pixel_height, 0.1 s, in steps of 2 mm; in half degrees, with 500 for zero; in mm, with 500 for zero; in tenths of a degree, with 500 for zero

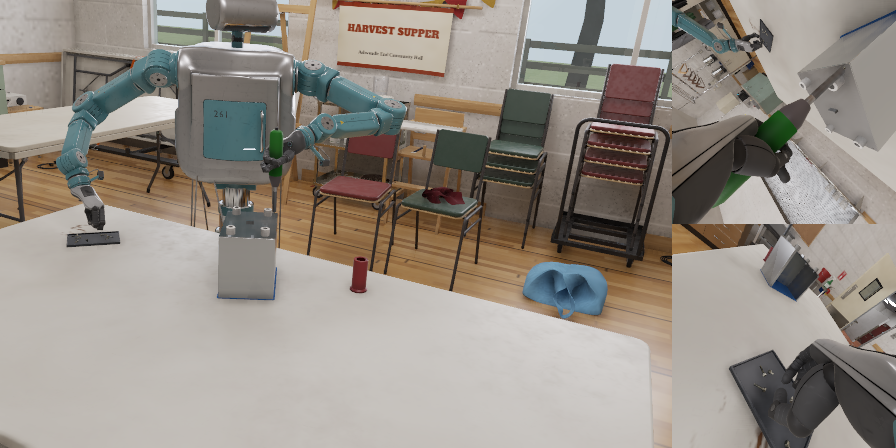R -682 673 1723, 5 100 -5, 67 -7 -74, 3, tips 18 34 106, 18 60 107, 7 44 74. L -132 384 1521, -7 19 -98, 97 -20 -11, 0, tips 19 -62 117, 23 -67 124, 5 -37 119. Base. Camera 1459, 2 33 94, 100 -7 0

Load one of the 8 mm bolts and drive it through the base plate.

R095229393500500500499t500500500i500500500m500500500 L274164538501500500500t503485491i498516495m500503498
